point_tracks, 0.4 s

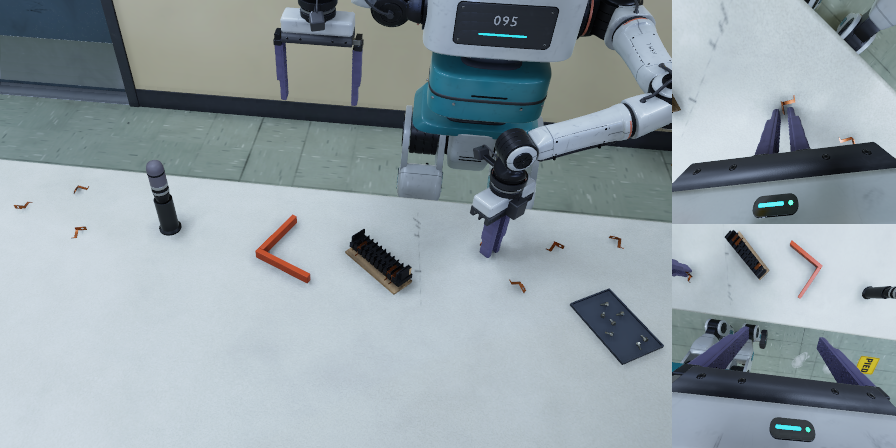R -32 -255 1215, 0 71 70, -99 -10 10, 128. L 324 50 1300, -1 72 70, 80 -42 43, 14. Base. Camera 961, 0 -71 -70
0: (317.5, 37.3, 1.131)
1: (355.9, 96.7, 1.208)
2: (281.6, 90.6, 1.222)
10: (500.2, 204.8, 1.216)
11: (494.7, 243.3, 1.307)
12: (483.5, 250.4, 1.292)
base: (0.000, 0.000, 0.000)

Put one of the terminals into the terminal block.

0: (317.4, 37.2, 1.131)
1: (355.8, 96.7, 1.208)
2: (281.5, 90.6, 1.222)
10: (499.9, 205.2, 1.216)
11: (492.3, 245.1, 1.305)
12: (485.7, 249.3, 1.296)
